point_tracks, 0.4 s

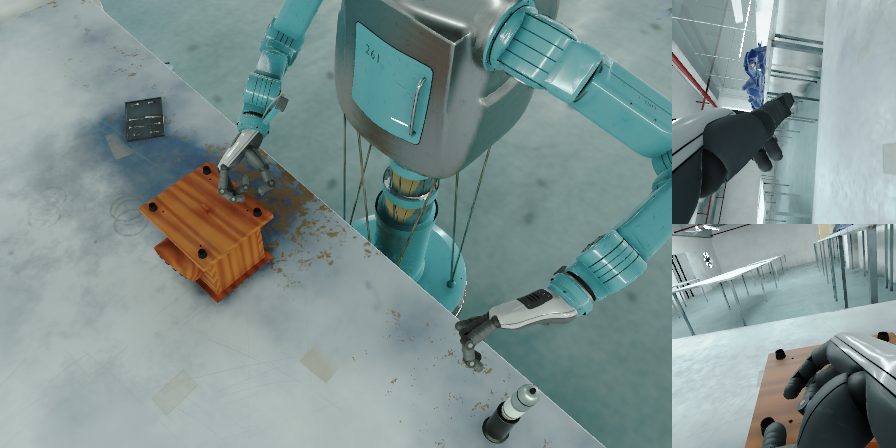R -159 -46 1093, 38 92 3, -87 37 -33, 15, tips 17 25 107, 17 68 108, 6 43 75. L 231 212 817, -25 94 21, 95 20 26, 0, tips 65 -96 80, 23 -80 105, 4 -84 111. Base. Camera 1042, 1 -59 -80
0: (228.3, 141.4, 1.089)
1: (260.7, 196.0, 1.098)
2: (244.0, 202.5, 1.087)
3: (0.017, 0.025, 0.107)
4: (0.017, 0.068, 0.108)
5: (0.006, 0.043, 0.075)
10: (522.1, 293.5, 0.792)
11: (501.2, 370.8, 0.819)
12: (489.1, 369.0, 0.814)
13: (0.065, -0.096, 0.080)
14: (0.023, -0.080, 0.105)
15: (0.004, -0.084, 0.111)
base: (0.000, 0.000, 0.000)

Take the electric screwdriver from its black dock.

0: (228.2, 141.3, 1.089)
1: (260.6, 195.9, 1.098)
2: (243.8, 202.4, 1.087)
4: (0.017, 0.067, 0.108)
10: (544.4, 309.1, 0.806)
11: (541.4, 393.9, 0.805)
12: (528.0, 392.6, 0.803)
13: (0.065, -0.095, 0.079)
